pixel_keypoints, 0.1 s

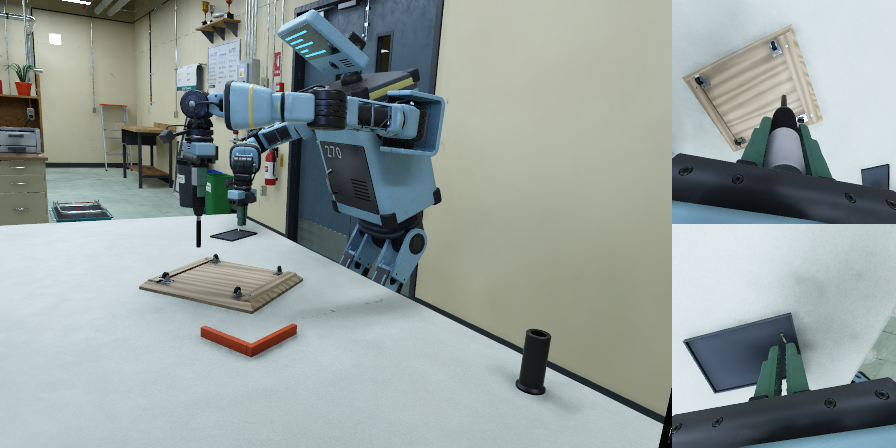R -345 -6 1791, -6 98 20, 47 -15 87, 7. L -342 -82 1217, -6 98 20, -55 -20 81, 31. Base. Camera 419, 6 -98 -20

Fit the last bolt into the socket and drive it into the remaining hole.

R406448499402497497409495502 L363376500362448490364450510 B500500500
